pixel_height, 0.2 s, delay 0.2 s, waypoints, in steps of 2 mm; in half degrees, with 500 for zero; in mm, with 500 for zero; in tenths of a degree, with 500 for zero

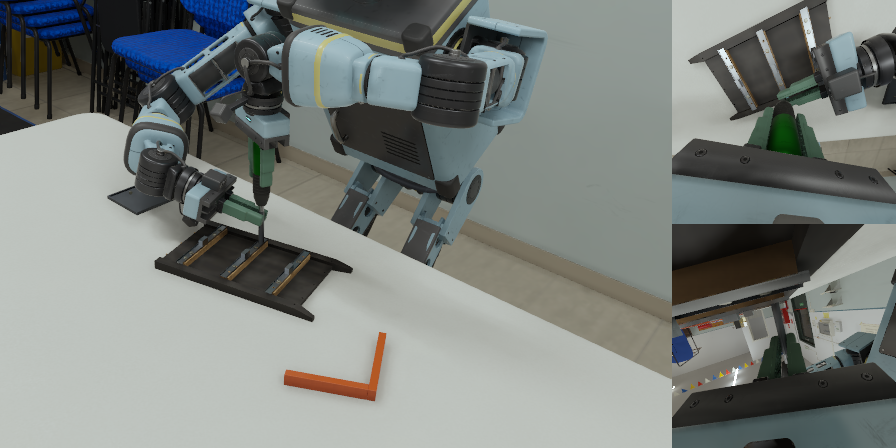R -91 626 1093, 93 20 -30, 31 -2 95, 9. L -88 540 1089, 0 100 1, -53 0 85, 31. Base. Camera 1461, 4 50 87, 100 -8 0

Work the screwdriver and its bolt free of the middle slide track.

R258215418499467501491 L259174460499501501469 B500500500
